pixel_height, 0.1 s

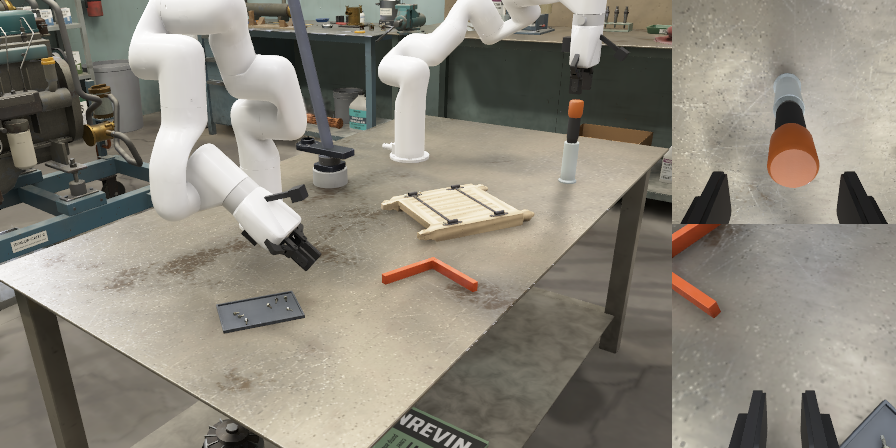R -78 514 1060, 72 64 -28, -37 1 -93, 20. L 637 325 1650, 0 100 0, -64 0 -77, 62. Camera 596, -1 39 92, 100 3 0

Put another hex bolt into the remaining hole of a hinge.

R288269068492503484500 L580083271500500500500
